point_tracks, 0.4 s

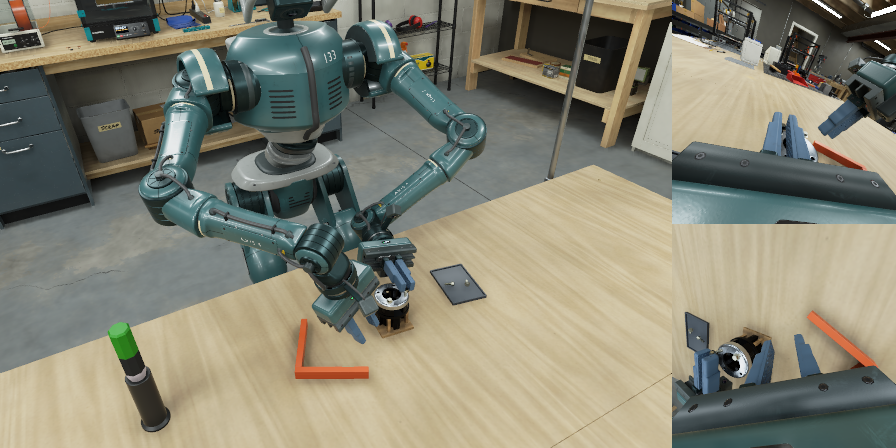R 52 184 869, 37 71 60, -62 67 -41, 30. L 132 114 935, 29 52 -80, -95 9 -29, 8. Base. Camera 721, -5 -83 -56
0: (339.8, 284.4, 0.796)
1: (372.7, 316.5, 0.879)
2: (356.0, 337.8, 0.858)
10: (381.1, 247.1, 1.031)
11: (397.7, 283.4, 0.931)
12: (411.0, 281.6, 0.939)
base: (0.000, 0.000, 0.000)

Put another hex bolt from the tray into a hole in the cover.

0: (339.8, 284.5, 0.796)
1: (372.7, 316.6, 0.879)
2: (356.0, 337.9, 0.858)
10: (379.4, 248.0, 1.031)
11: (397.8, 284.6, 0.932)
12: (407.5, 282.3, 0.937)
